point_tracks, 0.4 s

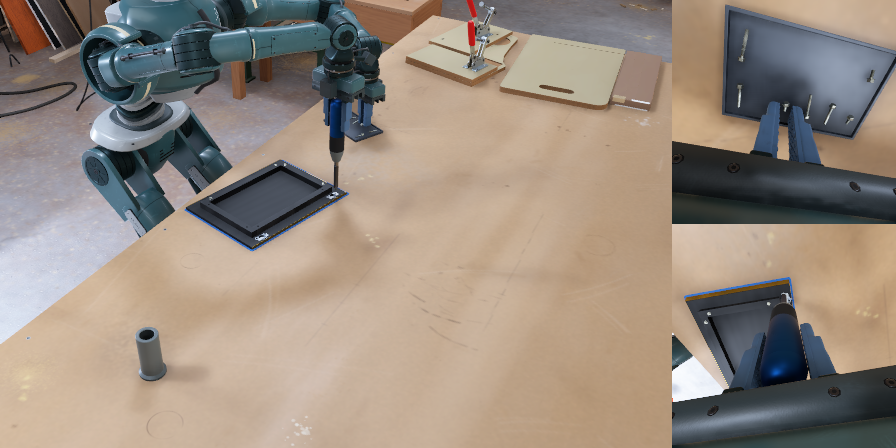R 3 -227 1704, -2 82 57, 78 37 -50, 35. L 79 -287 2101, -2 82 57, -59 -47 65, 11. Base. Camera 991, 2 -82 -58
0: (337.5, 71.5, 1.636)
1: (326.6, 117.9, 1.718)
2: (345.8, 125.4, 1.691)
10: (365.4, 78.8, 2.032)
11: (360.2, 117.0, 2.111)
12: (367.2, 121.3, 2.091)
base: (0.000, 0.000, 0.000)

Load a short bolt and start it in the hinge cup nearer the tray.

0: (337.1, 75.5, 1.641)
1: (332.3, 123.9, 1.715)
2: (339.3, 126.7, 1.705)
10: (366.2, 79.8, 2.036)
11: (361.0, 117.8, 2.115)
12: (368.0, 122.2, 2.095)
